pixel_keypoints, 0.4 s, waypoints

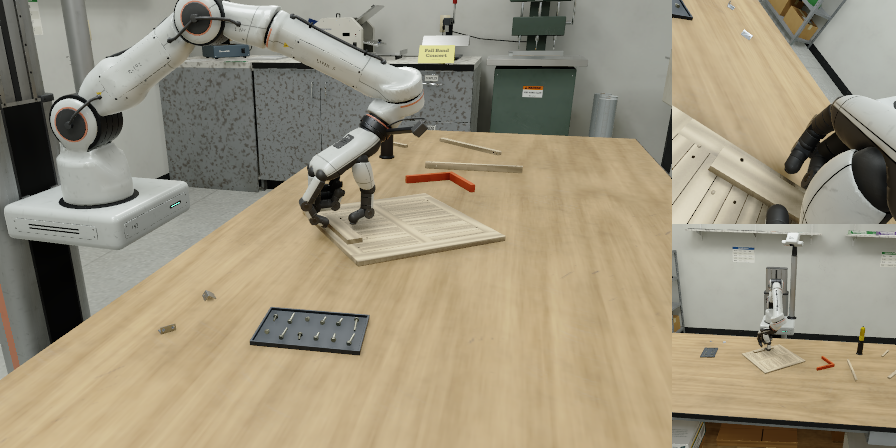R 4 4 1123, -2 95 32, -94 9 -34, 23, tips 24 35 155, 24 97 157, 9 62 105, -14 57 94, -30 55 85. Base. Camera 1167, -1 -94 -34

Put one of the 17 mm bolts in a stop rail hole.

R502382487512471488489474486t500500500i500500500m500500500r500500500l500500500 B500500500
